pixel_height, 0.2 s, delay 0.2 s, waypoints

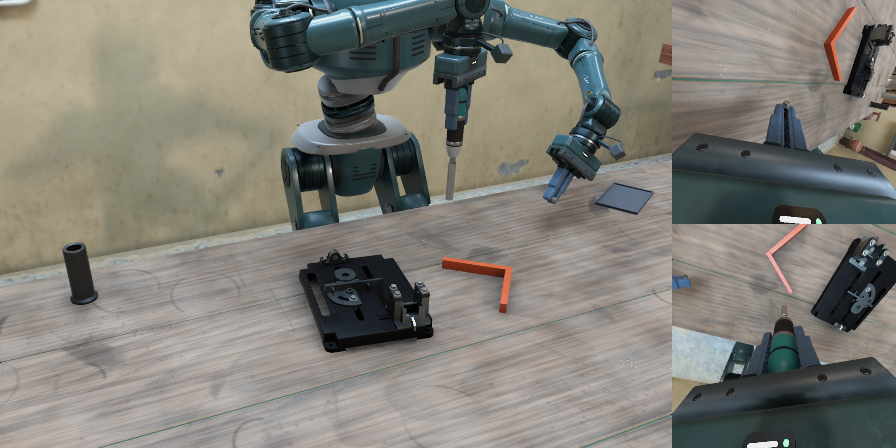R 218 364 1127, 0 100 -1, -61 0 -79, 30. L 459 573 1252, -52 75 -41, -77 -62 -17, 4. Base. Camera 655, 0 45 89, 100 0 0

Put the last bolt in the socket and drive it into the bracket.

R476114297500500499470 L517201090448536499497 B500500500
